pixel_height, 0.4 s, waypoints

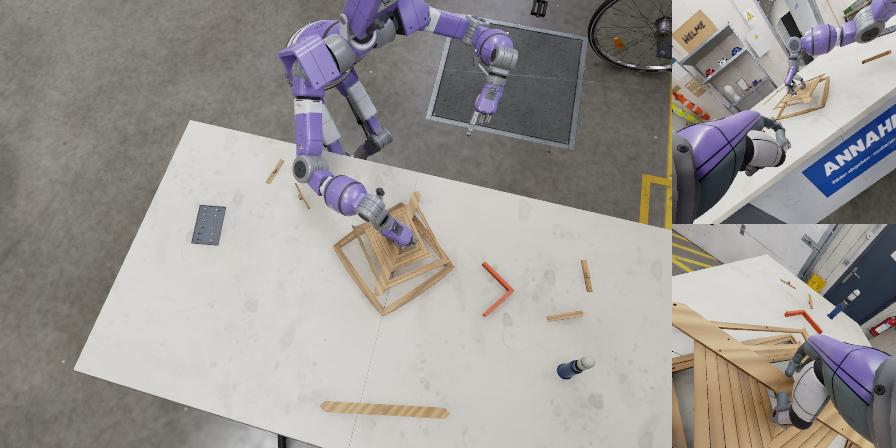R 150 1625 646, -3 100 0, 92 2 -39, 15, tips 17 26 107, 17 67 108, 7 45 63, -10 44 55. L 427 1526 1037, -7 98 -20, 34 21 92, 0, tips 32 -78 95, 29 -110 122, 6 -40 64, -10 -38 59. Base. Camera 1689, -3 92 40, 100 3 0

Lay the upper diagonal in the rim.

R397242064500536500485t500507497i501493497m500500500r500499500 L476122164500499500500t500500501i501501500m500500500r500500500 B500500500
